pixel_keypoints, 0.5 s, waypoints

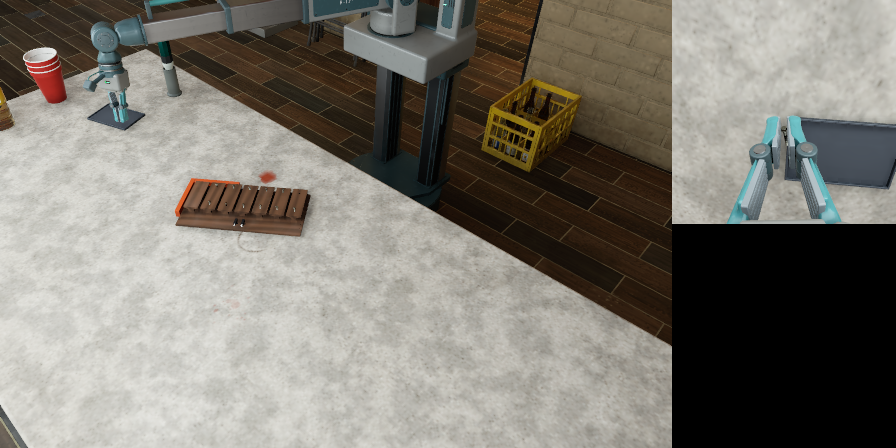R -631 -317 1644, -1 84 54, -94 -19 28, 6. Base. Camera 936, 0 -73 -68

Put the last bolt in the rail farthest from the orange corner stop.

R335296474342361447336362445
